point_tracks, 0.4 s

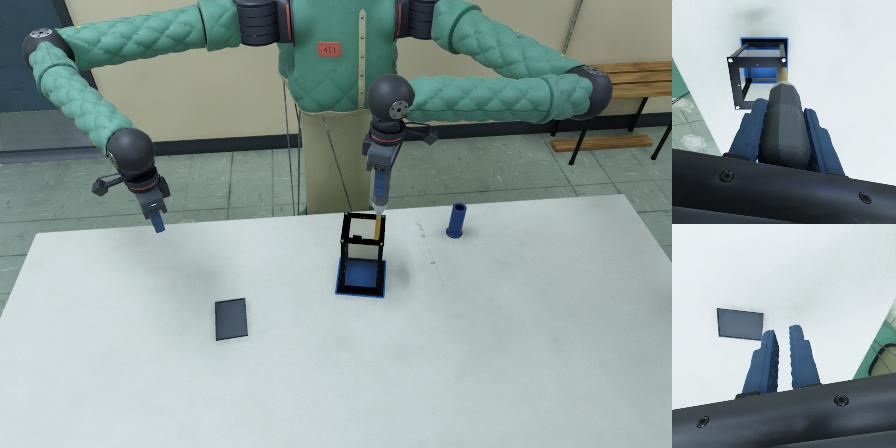R -402 0 1177, 0 69 72, -50 -62 60, 12. L 99 -84 1113, -1 72 70, -33 66 -68, 32. Base. Camera 1114, -1 -70 -72
0: (142.5, 183.2, 1.090)
1: (158.9, 227.4, 1.167)
2: (154.7, 218.6, 1.187)
10: (385.7, 137.1, 1.030)
11: (378.0, 191.3, 1.096)
12: (384.5, 176.5, 1.131)
base: (0.000, 0.000, 0.000)

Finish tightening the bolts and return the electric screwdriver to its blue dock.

0: (142.3, 183.2, 1.091)
1: (158.8, 227.4, 1.168)
2: (154.6, 218.6, 1.187)
10: (355.5, 124.0, 1.055)
11: (349.3, 178.5, 1.115)
12: (354.5, 169.8, 1.143)
